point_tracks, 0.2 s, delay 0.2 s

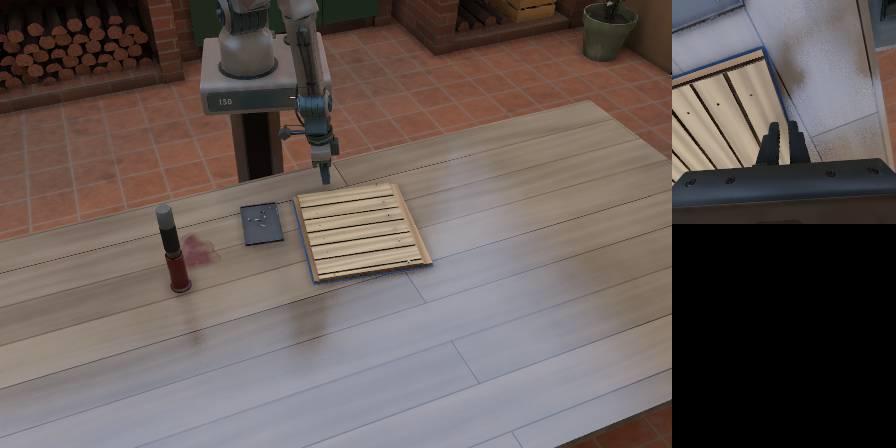R -26 -121 1696, 11 74 66, 0 -66 75, 10. Base. Camera 1097, 0 -75 -66
0: (319.1, 138.5, 1.617)
1: (324.9, 180.1, 1.685)
2: (325.0, 173.1, 1.707)
base: (0.000, 0.000, 0.000)

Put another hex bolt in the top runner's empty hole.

0: (291.5, 140.9, 1.613)
1: (306.7, 182.0, 1.674)
2: (308.4, 174.9, 1.696)
